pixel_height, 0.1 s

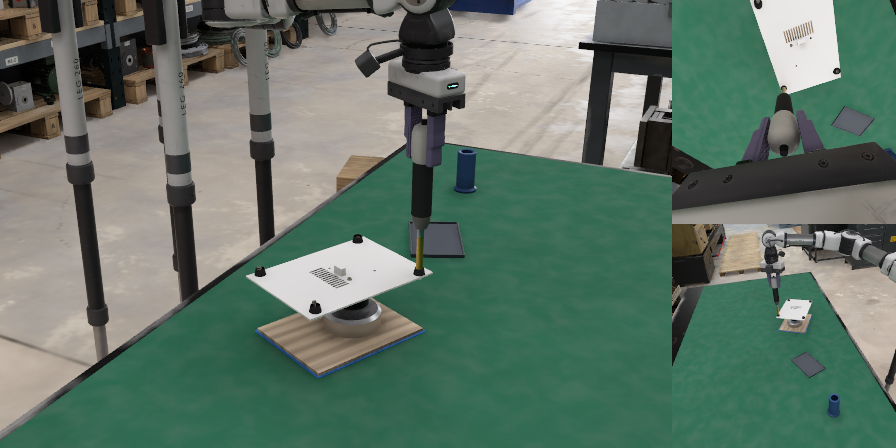R 117 386 1119, 1 100 1, -53 0 85, 35. Base. Camera 670, 0 40 92, 100 1 0

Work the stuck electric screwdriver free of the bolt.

R423153283499500500490
